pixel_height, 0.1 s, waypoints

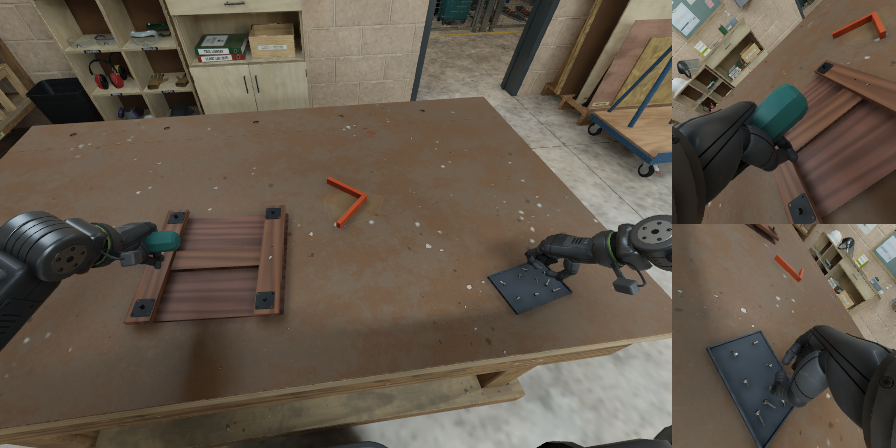R 430 545 341, 1 100 0, -70 1 71, 3, tips 15 28 91, 15 51 92, 5 36 62, -8 33 56, -18 32 50. L -328 473 322, 8 100 1, 0 1 -100, 0, tips 14 -40 97, 19 -19 92, 5 -35 64, -8 -32 62, -19 -31 60. Base. Camera 598, 0 76 65, 100 0 0

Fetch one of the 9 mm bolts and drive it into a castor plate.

R527286032500502501501t500500500i500500501m500500500r500500500l500500500 L160258127500499500500t504487495i504516482m500498499r500498493l501498490 B500501500
